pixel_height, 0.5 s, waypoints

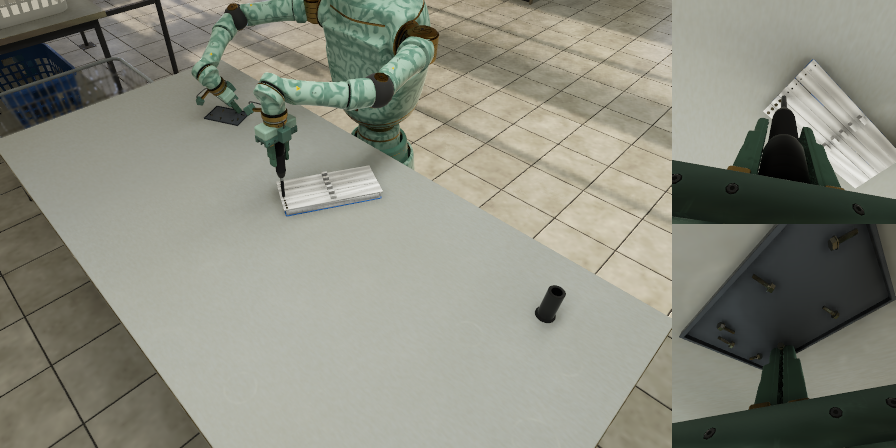R -390 947 1612, 37 88 30, -64 0 77, 2. L -167 791 1078, 0 100 -1, 70 1 72, 34. Base. Camera 965, -1 70 72, 100 1 0

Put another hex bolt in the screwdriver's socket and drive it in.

R237109018500500500498 L279159171500500500490 B500500500
